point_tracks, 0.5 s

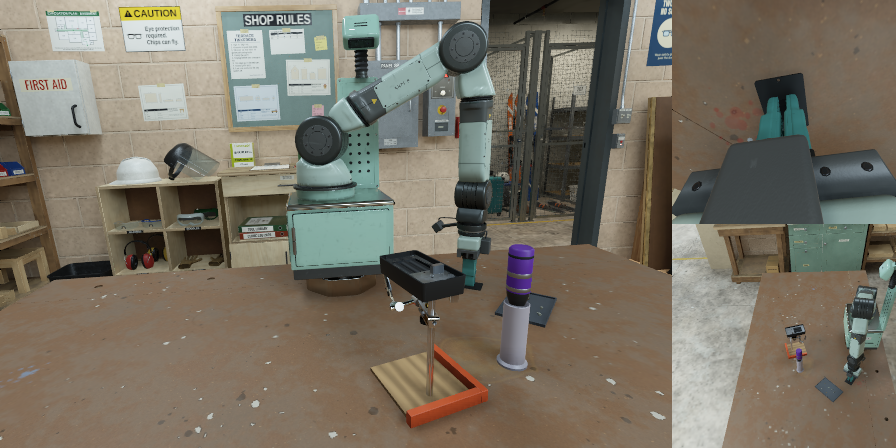R 343 144 926, 4 97 23, -49 22 -85, 7. Camera 391, -4 -97 -24
0: (470.1, 233.9, 0.898)
1: (468.7, 276.9, 0.937)
2: (466.9, 280.6, 0.914)

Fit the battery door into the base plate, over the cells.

0: (470.5, 229.6, 0.893)
1: (468.8, 273.3, 0.929)
2: (467.4, 276.0, 0.912)
